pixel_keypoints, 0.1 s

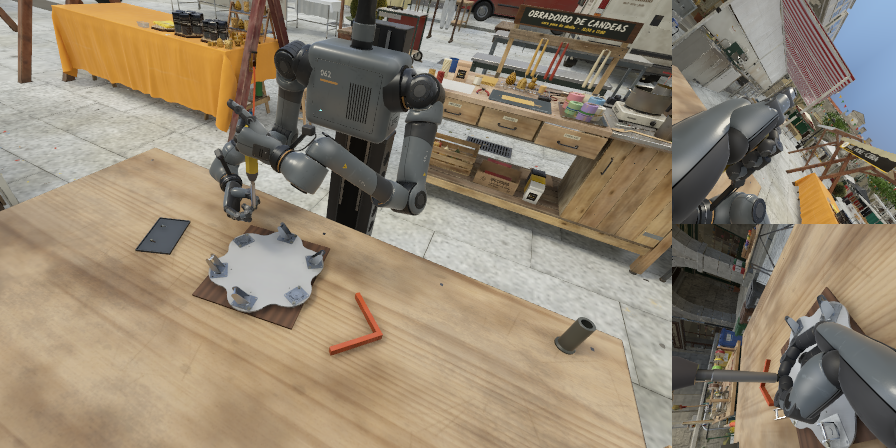R -219 -39 885, 90 27 -35, -39 85 -36, 0, tips 18 40 107, 24 53 108, 6 44 68, -13 42 61. L -212 -256 786, -29 -72 63, 92 -3 39, 0, tips 69 -94 79, 24 -36 68, 6 -35 66, -12 -32 63. Camera 690, 11 -77 -63

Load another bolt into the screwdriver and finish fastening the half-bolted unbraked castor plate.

R386461499422470501417483498t502503499i500497498m500501499r500500500 L419383499416342500408341500t498499500i500498496m500497494r500497494
